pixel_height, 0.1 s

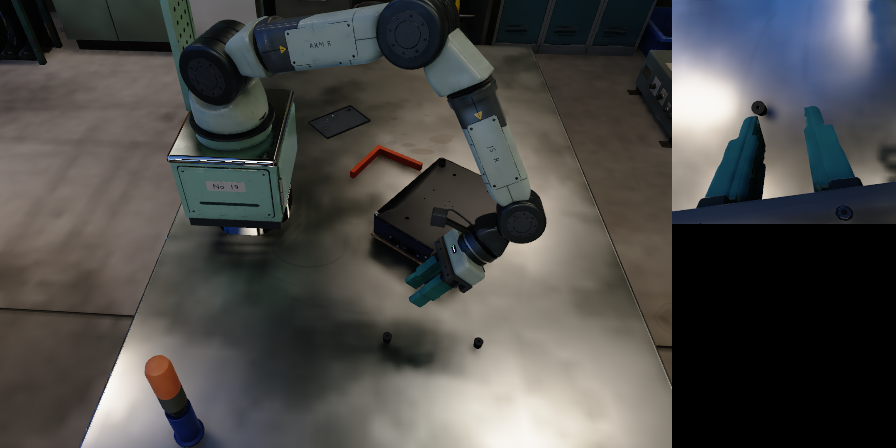R 140 736 568, -66 74 -9, -4 8 100, 33. Camera 831, 0 71 71, 100 1 0

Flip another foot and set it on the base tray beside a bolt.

R410301084501495518497
